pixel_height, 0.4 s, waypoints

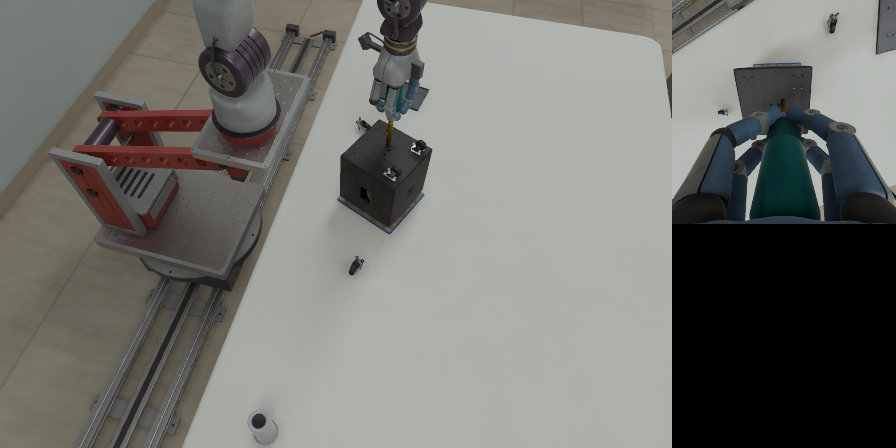R 117 715 747, 1 100 0, 63 -1 77, 5, tips 19 -11 145, 18 11 145, -18 10 145, -18 -11 145. Base. Camera 1001, 0 84 54, 100 0 0

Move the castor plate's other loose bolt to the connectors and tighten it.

R392105290500500500495t499509496i500485493m500487494r500513494 B500500500
